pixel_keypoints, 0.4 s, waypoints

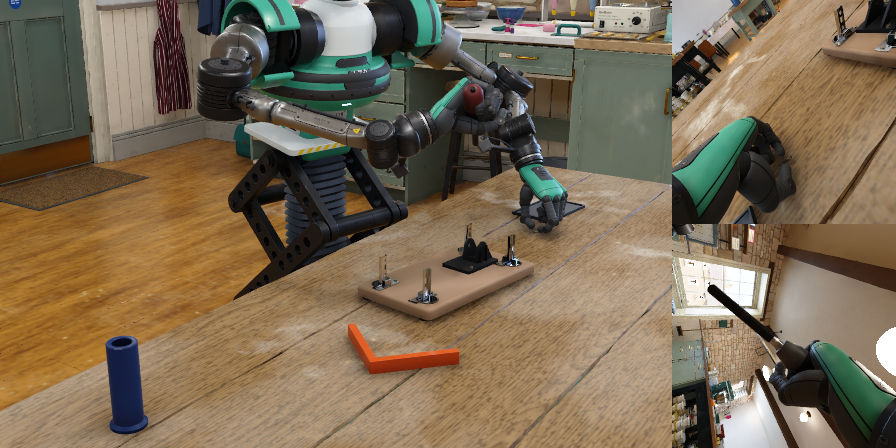R 286 -175 1473, 97 19 -14, 23 -88 41, 0, tips 35 63 103, 20 37 70, 5 35 70, -9 30 65, -21 29 64. L 410 17 1860, -4 96 27, -53 -25 81, 4, tips 17 -33 107, 18 -61 108, 6 -44 74, -10 -40 66, -21 -39 59. Base. Camera 594, -1 -95 -31

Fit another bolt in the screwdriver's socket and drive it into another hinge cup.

R602318500673345500675330500t499502499i501507486m500508487r499510488l499510485 L704427501695511499701514502t500500500i500500500m499500500r499500500l500500500 B500500500
